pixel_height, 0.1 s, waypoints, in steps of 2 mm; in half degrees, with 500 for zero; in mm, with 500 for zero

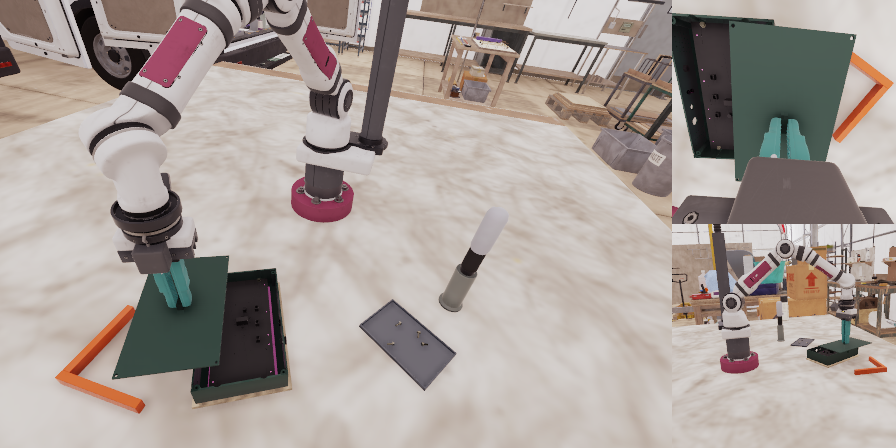R -194 392 290, 0 100 1, -98 0 -19, 7. Camera 1258, 6 62 78, 99 -10 0

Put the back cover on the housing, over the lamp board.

R179301433499497500493
